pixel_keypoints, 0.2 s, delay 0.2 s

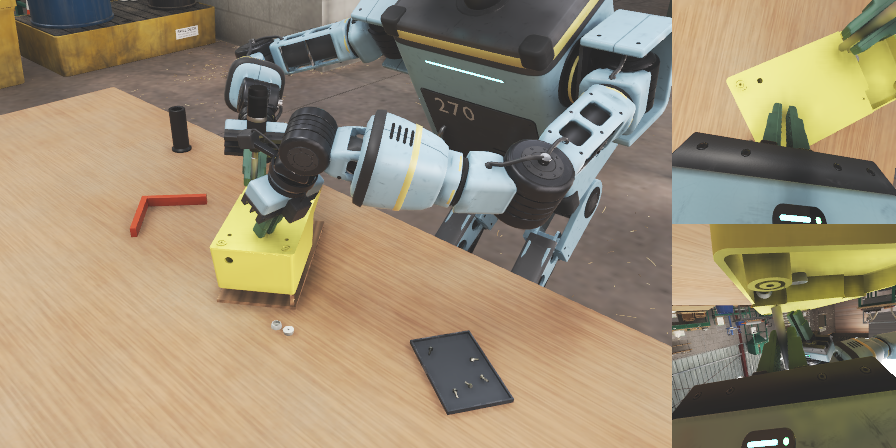R -141 -79 1128, 4 78 -63, 99 5 12, 11. L -112 5 1038, -36 56 75, 71 -35 61, 8. Base. Camera 656, 0 -86 -51

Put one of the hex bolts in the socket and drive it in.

R406361499412431501424431503 L451446506437508507421520505 B500500500
